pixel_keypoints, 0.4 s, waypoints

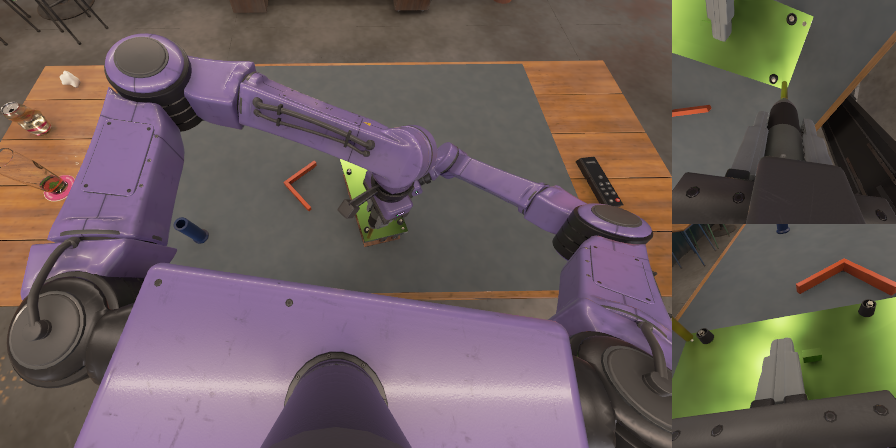R 116 -89 723, -85 37 37, -24 -90 35, 0. L 92 -20 541, -1 36 93, 38 86 -33, 33. Base. Camera 730, 0 -36 -93

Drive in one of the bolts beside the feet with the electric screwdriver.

R577428504539461503536448507 L551447519544499518535475512 B500500500
